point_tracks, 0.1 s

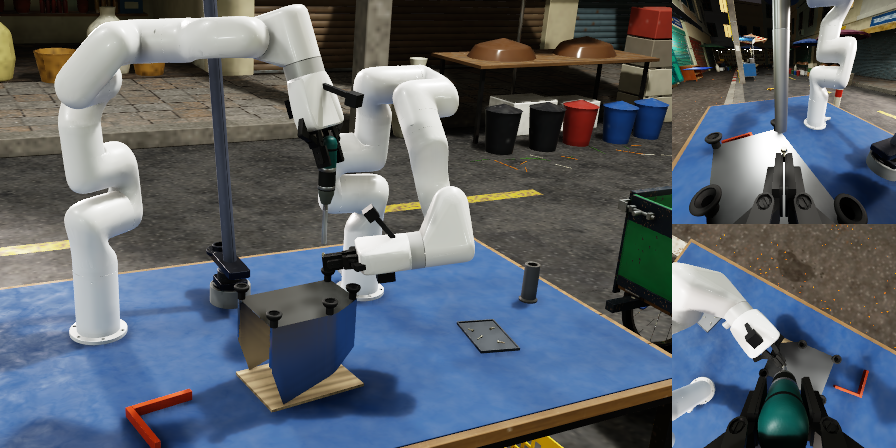R -16 -136 1573, 28 95 11, -56 25 -79, 34. L -2 75 1652, -99 13 -6, -10 -34 93, 2. Camera 882, 5 -94 -34
0: (309.4, 90.8, 1.560)
1: (334.9, 149.2, 1.595)
2: (318.7, 154.4, 1.552)
10: (392.5, 252.4, 1.659)
11: (333.2, 258.4, 1.662)
12: (334.3, 262.6, 1.642)

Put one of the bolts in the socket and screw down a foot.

0: (309.6, 85.9, 1.557)
1: (329.8, 146.1, 1.579)
2: (323.8, 148.1, 1.563)
10: (392.5, 248.4, 1.656)
11: (333.1, 254.5, 1.658)
12: (334.1, 258.3, 1.639)
